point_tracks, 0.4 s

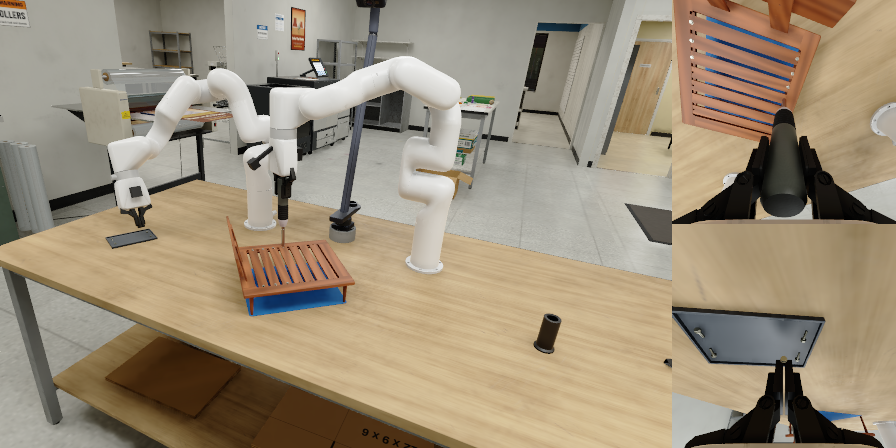R -698 -11 1457, 21 97 11, 72 -23 66, 2. L -157 -106 1212, -6 93 37, -58 -34 74, 31. Camera 646, 5 -92 -38
0: (129.6, 186.7, 1.443)
1: (135.5, 220.5, 1.450)
2: (141.8, 219.1, 1.464)
10: (282.3, 146.8, 1.167)
11: (277.8, 184.9, 1.231)
12: (286.2, 189.6, 1.193)

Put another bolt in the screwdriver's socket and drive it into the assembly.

0: (127.2, 182.6, 1.393)
1: (136.5, 216.9, 1.415)
2: (141.4, 215.2, 1.432)
10: (282.6, 148.6, 1.168)
11: (280.6, 187.9, 1.221)
12: (283.8, 189.8, 1.206)
